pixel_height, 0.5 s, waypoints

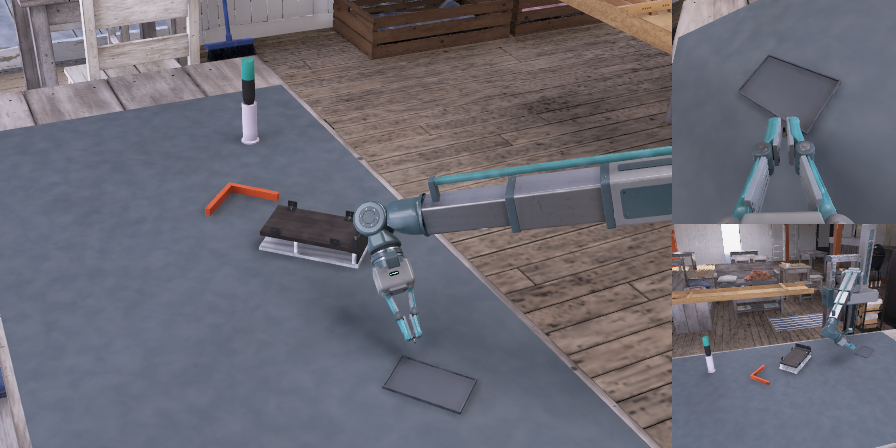R 163 1046 1281, 30 59 -75, -95 22 -21, 6. Base. Camera 1097, 1 54 84, 100 -2 0

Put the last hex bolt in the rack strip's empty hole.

R392279081548542467498 B500499500
